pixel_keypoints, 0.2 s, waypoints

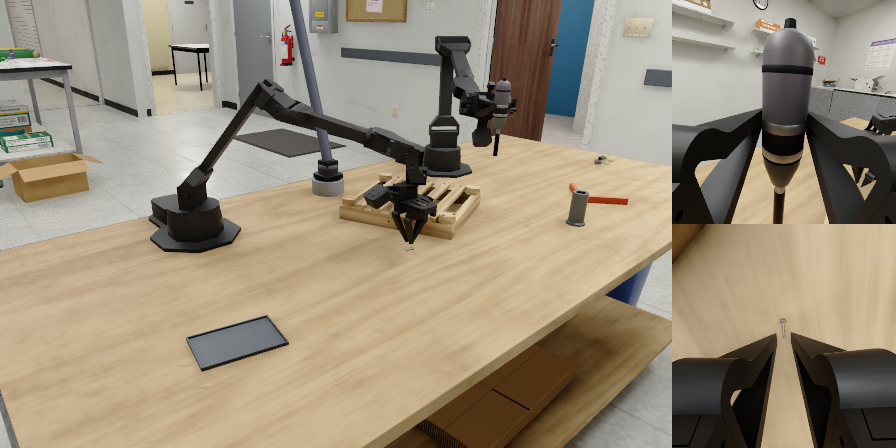R 167 34 1200, 1 92 38, 49 33 -81, 13. L 414 -293 1295, 9 26 -96, -100 3 -8, 35. Camera 512, 0 -93 -37

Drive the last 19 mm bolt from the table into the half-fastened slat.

R574453504567524501574529505 L646321500655325500672325500
